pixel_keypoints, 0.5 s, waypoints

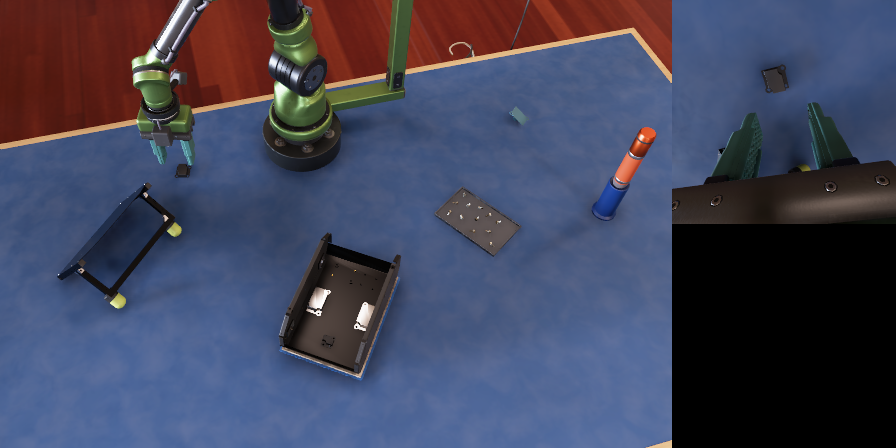R -321 -138 1322, 1 58 82, 100 3 -3, 47. Camera 1086, 0 -57 -82

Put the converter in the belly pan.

R330327530325388528360389529
